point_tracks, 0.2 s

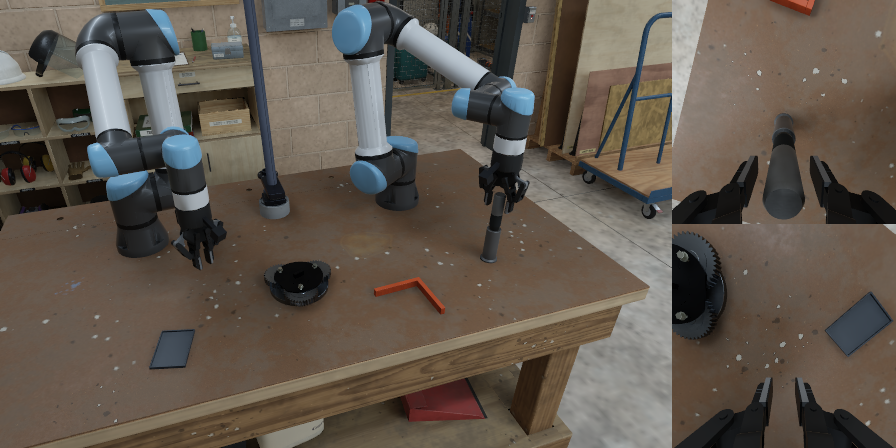R -319 79 1166, 2 85 53, -63 42 -65, 24. L 435 -59 1303, 1 85 52, -64 -40 66, 55. Camera 825, -1 -85 -52
0: (193.3, 213.0, 1.102)
1: (209.3, 251.8, 1.180)
2: (194.2, 260.4, 1.152)
10: (505.5, 159.5, 1.240)
11: (485.9, 195.7, 1.328)
12: (510.0, 206.0, 1.278)

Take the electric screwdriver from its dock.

0: (193.3, 213.0, 1.102)
1: (209.3, 251.8, 1.180)
2: (194.2, 260.4, 1.151)
10: (504.4, 164.8, 1.248)
11: (485.1, 200.5, 1.335)
12: (509.0, 210.9, 1.286)
